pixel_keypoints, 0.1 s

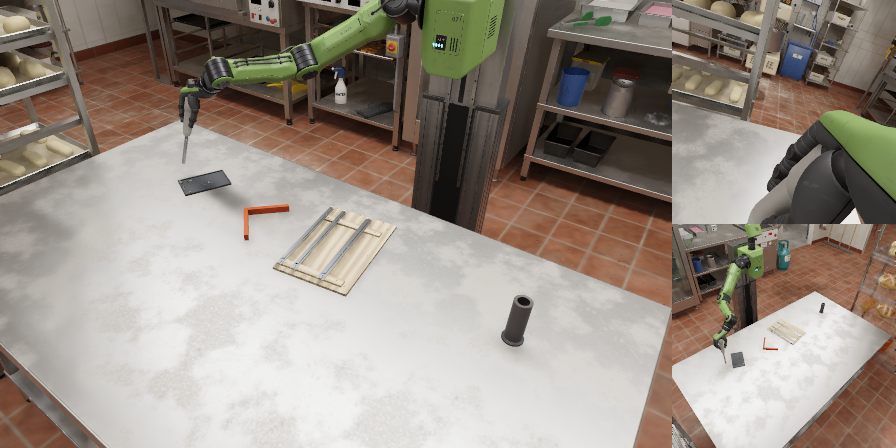R -469 -329 1574, -30 81 50, -62 -56 54, 21, tips 15 17 124, 24 52 125, 6 53 125, -10 43 56. Base. Camera 845, 0 -81 -59

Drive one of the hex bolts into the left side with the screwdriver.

R366299504356355498353349493t503521496i498489495m500491495 B500500500
